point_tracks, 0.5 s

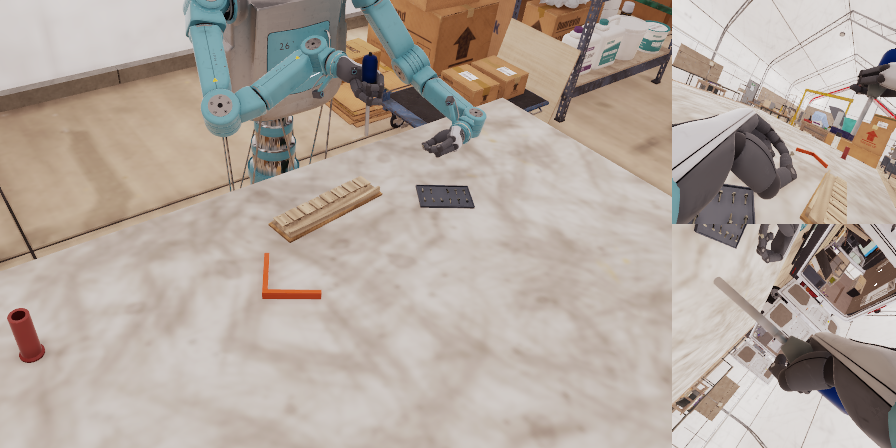R 88 -291 1494, 18 66 -73, 98 -8 17, 0, tips 37 65 102, 19 34 73, 5 33 72. L 231 -195 1718, -92 36 -13, -26 -35 90, 0, tips 18 -39 106, 19 -51 108, 6 -43 70. Base. Camera 1060, 6 -77 -64
0: (362.1, 71.7, 1.581)
1: (368.8, 97.2, 1.492)
2: (377.2, 96.8, 1.495)
3: (0.037, 0.065, 0.102)
4: (0.019, 0.034, 0.073)
5: (0.005, 0.033, 0.072)
10: (462.7, 133.7, 1.733)
11: (420.7, 148.5, 1.727)
12: (423.6, 150.4, 1.709)
13: (0.018, -0.039, 0.106)
14: (0.019, -0.051, 0.108)
15: (0.006, -0.043, 0.070)
base: (0.000, 0.000, 0.000)

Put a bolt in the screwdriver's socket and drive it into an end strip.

0: (383.8, 54.8, 1.635)
1: (398.1, 79.0, 1.549)
2: (405.8, 78.2, 1.555)
3: (0.034, 0.072, 0.098)
4: (0.021, 0.046, 0.054)
5: (0.006, 0.042, 0.053)
10: (438.3, 138.4, 1.789)
11: (403.7, 143.7, 1.729)
12: (408.6, 146.6, 1.716)
13: (0.018, -0.040, 0.106)
14: (0.019, -0.051, 0.107)
15: (0.006, -0.043, 0.069)
